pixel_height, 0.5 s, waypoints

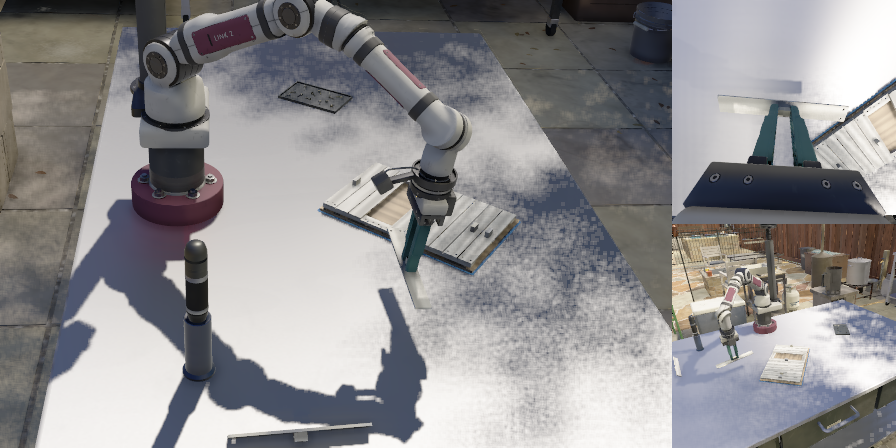R 174 834 1151, -10 99 5, -18 -7 98, 17. Camera 925, 4 56 83, 100 -7 0

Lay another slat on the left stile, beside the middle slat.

R410230092507425498483
